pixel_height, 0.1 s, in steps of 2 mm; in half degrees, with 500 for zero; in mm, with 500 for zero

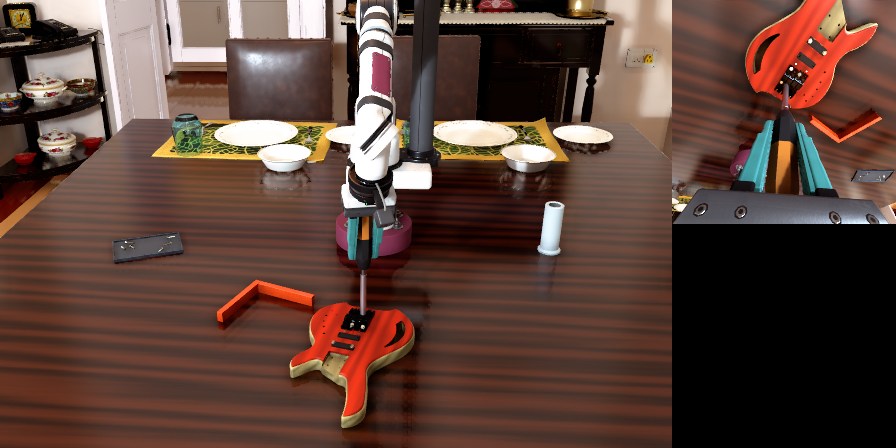R 42 548 1063, -5 95 32, -99 0 -15, 27. Camera 1467, 0 42 91, 100 1 0

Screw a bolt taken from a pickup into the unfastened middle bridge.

R362246463500502500490
